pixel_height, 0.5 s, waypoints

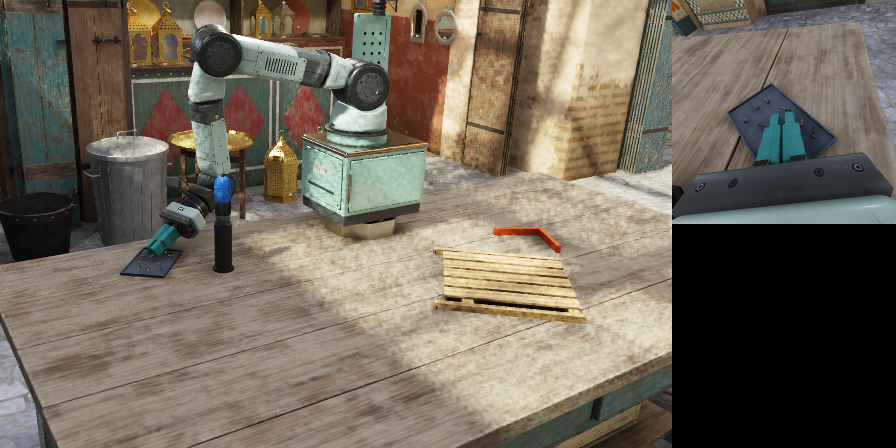R -386 619 1470, -53 50 -69, -79 0 61, 6. Camera 645, 2 35 94, 100 -4 0

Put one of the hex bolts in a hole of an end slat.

R151169213500499500494
